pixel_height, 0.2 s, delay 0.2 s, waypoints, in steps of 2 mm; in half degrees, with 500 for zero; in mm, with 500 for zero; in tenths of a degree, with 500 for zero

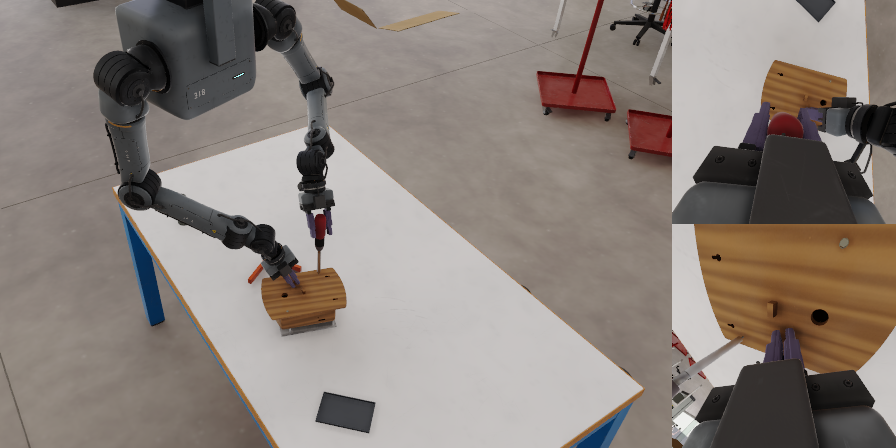R -94 1400 1397, 40 91 12, -79 40 -46, 7. L -12 1232 1436, 16 87 -46, -95 1 -31, 39. Base. Camera 2277, 2 64 77, 100 -3 0

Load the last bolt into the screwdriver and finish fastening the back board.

R292281437500500501502 L320233518499500500461 B500500500
